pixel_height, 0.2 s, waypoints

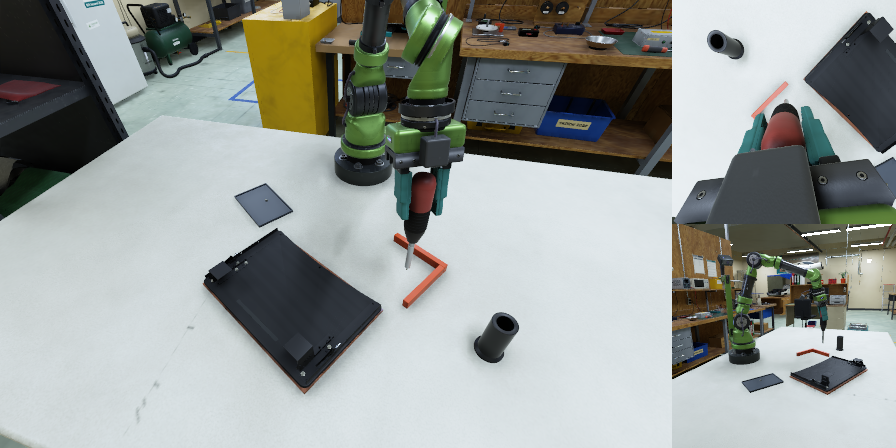R 117 319 371, 4 97 -24, -99 0 -16, 41. Camera 542, -2 69 73, 100 2 0

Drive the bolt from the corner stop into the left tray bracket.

R394220223499515499490
